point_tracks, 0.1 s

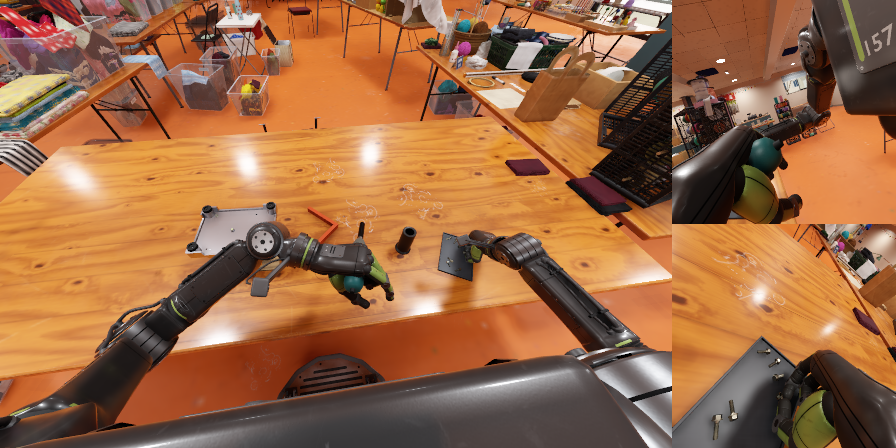R 409 99 702, 0 62 78, 28 -75 60, 0, tips 18 40 104, 19 54 106, 7 45 62, -10 43 56, -22 42 51. L 73 137 409, 58 74 32, -79 42 45, 20, tips 15 -22 124, 15 -71 125, 7 -44 74, -9 -37 71, -21 -33 68. Base. Head -8 52. Camera 611, 0 -62 -79
0: (485.7, 231.8, 0.608)
1: (465.7, 257.1, 0.696)
2: (465.3, 251.8, 0.708)
3: (0.018, 0.040, 0.104)
4: (0.019, 0.054, 0.106)
5: (0.007, 0.045, 0.062)
6: (-0.010, 0.043, 0.056)
7: (-0.022, 0.042, 0.051)
10: (336.7, 251.6, 0.370)
11: (365.5, 300.8, 0.418)
12: (384.7, 294.7, 0.400)
13: (0.015, -0.022, 0.124)
14: (0.015, -0.071, 0.125)
15: (0.007, -0.044, 0.074)
16: (-0.009, -0.037, 0.071)
17: (-0.021, -0.033, 0.068)
base: (0.000, 0.000, 0.000)
head: (-0.136, 0.904)

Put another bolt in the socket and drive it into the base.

0: (486.9, 229.8, 0.603)
1: (466.7, 255.7, 0.691)
2: (466.3, 250.4, 0.703)
3: (0.019, 0.049, 0.099)
4: (0.021, 0.045, 0.101)
10: (336.7, 251.4, 0.369)
11: (365.4, 300.4, 0.418)
12: (384.5, 294.4, 0.400)
15: (0.006, -0.044, 0.072)
16: (-0.010, -0.043, 0.060)
17: (-0.021, -0.041, 0.051)
